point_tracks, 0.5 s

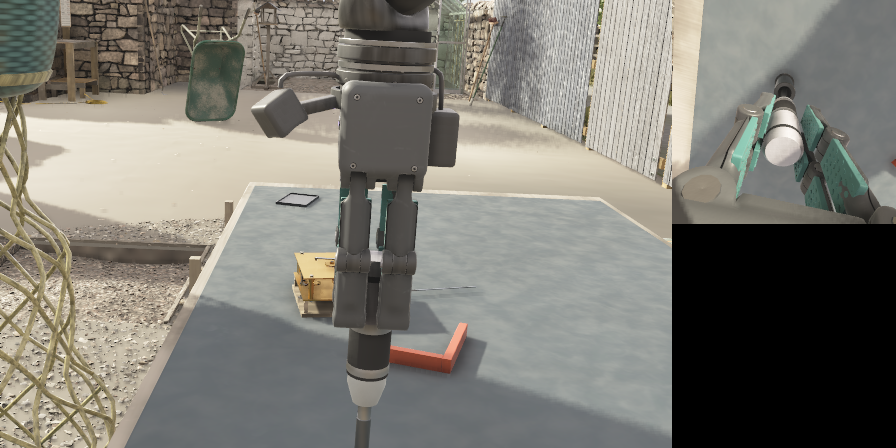R 24 48 523, -5 97 26, 0 -26 97, 30. Camera 428, 5 -96 -26
0: (381.1, 120.3, 0.492)
1: (371.5, 303.5, 0.499)
2: (368.0, 279.0, 0.547)

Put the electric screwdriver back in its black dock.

0: (378.7, 155.5, 0.499)
1: (369.0, 330.0, 0.515)
2: (367.0, 314.0, 0.544)
